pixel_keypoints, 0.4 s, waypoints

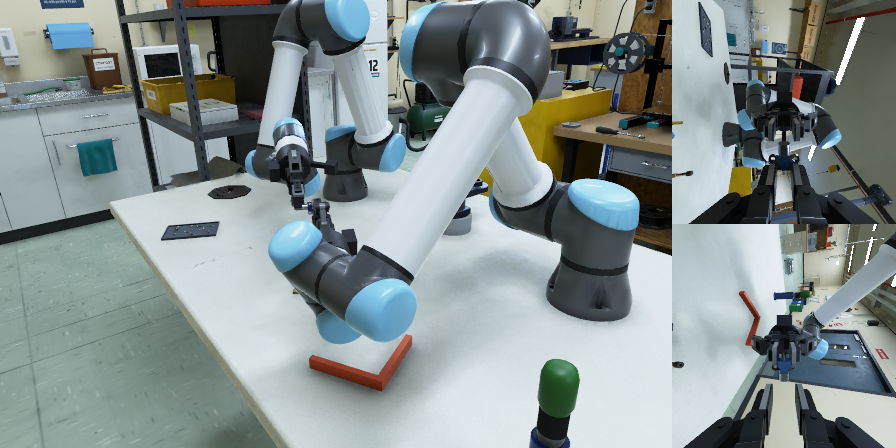R -76 -57 989, 15 60 -79, 0 -79 -61, 24. L -33 -23 943, -15 -60 79, -1 -80 -61, 14. Camera 1295, -5 -92 -38

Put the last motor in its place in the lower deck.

R458417485463476484462449484 L490541500481474505482487496
